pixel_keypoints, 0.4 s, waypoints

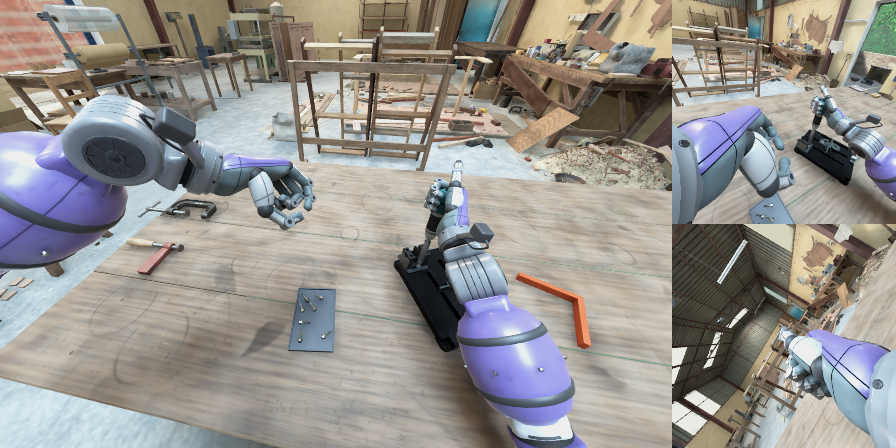R 177 -93 476, -63 -62 47, 77 -47 42, 0, tips 55 100 78, 22 35 62, 5 32 60, -12 30 57. L -46 -10 350, 60 73 34, -38 63 -68, 5, tips 18 -33 106, 18 -62 108, 7 -43 74, -10 -40 66. Base. Head 10 42. Camera 514, 0 -74 -67

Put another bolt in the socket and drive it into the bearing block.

R632487512578440508583435508t500500500i500503497m500504497r500502497 L414393502466496501474482501i500500500m500500500r500500500 B500500500
